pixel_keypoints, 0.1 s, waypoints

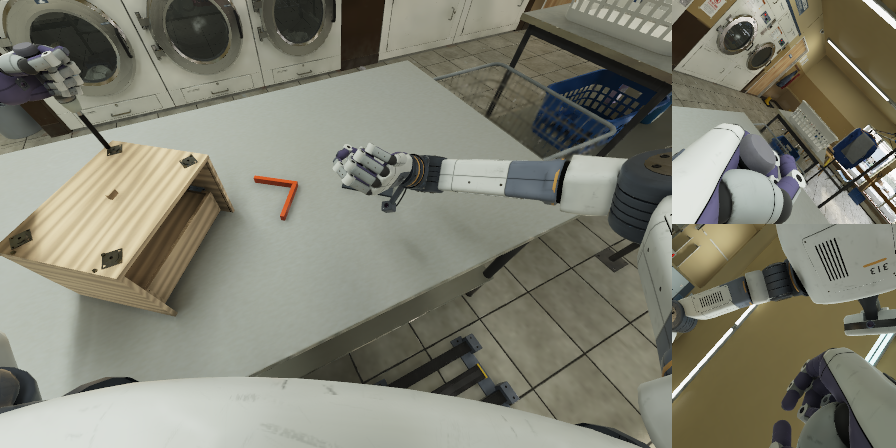R -3 -115 448, -87 -45 -20, -15 62 -77, 3, tips 17 34 106, 18 60 108, 7 43 74, -10 40 66, -21 39 59. L -441 -257 457, 98 19 -10, -21 83 -52, 0, tips 35 -65 101, 20 -40 66, 5 -39 66, -9 -34 62, -22 -32 59. Base. Camera 592, 0 -59 -81

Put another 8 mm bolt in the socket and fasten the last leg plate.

R556447502497391499495398508t500500500i500499500m499500500r500499499l500500500 L176254500232271496240262497t499498500i501493492m499493491r498491492l499491489 B500500500
